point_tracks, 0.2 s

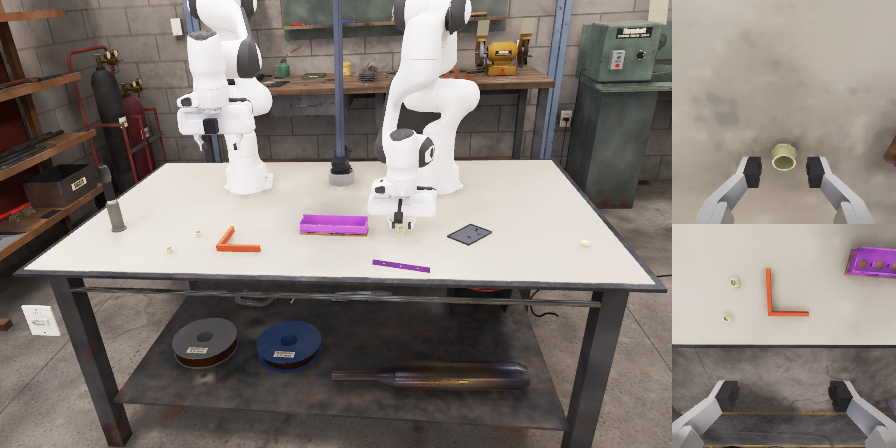R -313 -212 1318, 5 90 43, 99 1 -14, 80. L 198 2 1479, 6 90 43, -98 -4 21, 40. Camera 674, -5 -90 -43
0: (212.1, 99.5, 1.266)
1: (201.5, 144.7, 1.325)
2: (237.0, 144.2, 1.311)
10: (400.6, 186.7, 1.427)
11: (390.6, 223.2, 1.485)
12: (410.5, 224.0, 1.473)

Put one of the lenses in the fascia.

0: (212.0, 99.5, 1.266)
1: (201.5, 144.6, 1.325)
2: (237.0, 144.2, 1.311)
10: (400.6, 187.2, 1.428)
11: (390.6, 223.7, 1.486)
12: (410.5, 224.5, 1.473)
